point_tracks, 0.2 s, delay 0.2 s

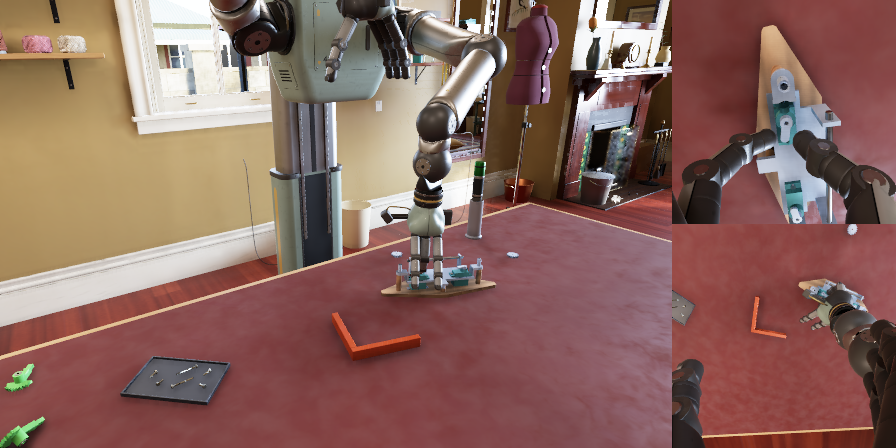R 55 -276 784, 2 94 35, 84 -20 50, 126, tips 0 -75 145, 23 74 147, 0 74 147, -23 74 147. L 189 89 967, -2 91 42, 7 -42 91, 13, tips 0 16 145, 23 -101 130, 0 -14 146, -23 -102 129. Base. Camera 1256, -2 -94 -35
0: (365.7, -4.2, 0.741)
1: (331.0, 71.5, 0.747)
2: (396.6, 69.1, 0.820)
3: (0.000, -0.075, 0.145)
4: (0.023, 0.074, 0.147)
5: (0.000, 0.074, 0.147)
6: (-0.023, 0.074, 0.147)
10: (425.2, 213.7, 0.917)
11: (418.8, 259.5, 0.982)
12: (420.4, 266.8, 0.953)
13: (0.000, 0.016, 0.145)
14: (0.023, -0.101, 0.130)
15: (0.000, -0.014, 0.146)
16: (-0.023, -0.102, 0.129)
base: (0.000, 0.000, 0.000)

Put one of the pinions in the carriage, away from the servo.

0: (365.8, -4.2, 0.742)
1: (331.1, 71.4, 0.747)
2: (396.6, 69.2, 0.820)
10: (425.8, 204.6, 0.910)
11: (419.3, 251.2, 0.976)
12: (421.0, 258.5, 0.945)
14: (0.023, -0.103, 0.129)
16: (-0.023, -0.103, 0.128)
